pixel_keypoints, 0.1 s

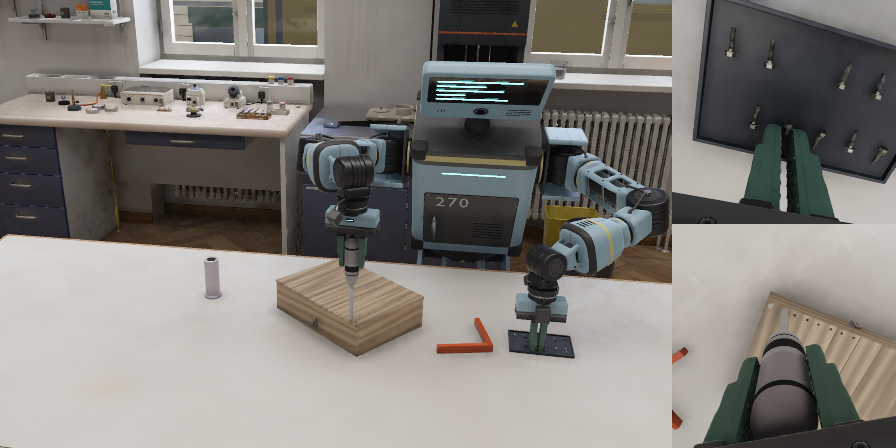R 35 83 1569, -1 93 37, -97 -10 23, 33. L 472 285 1659, -2 95 31, 99 6 -14, 6. Base. Camera 1643, 1 -93 -37

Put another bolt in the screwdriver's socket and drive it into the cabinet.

R516482500519558503510556498 L703610500706681500690678501 B500500500
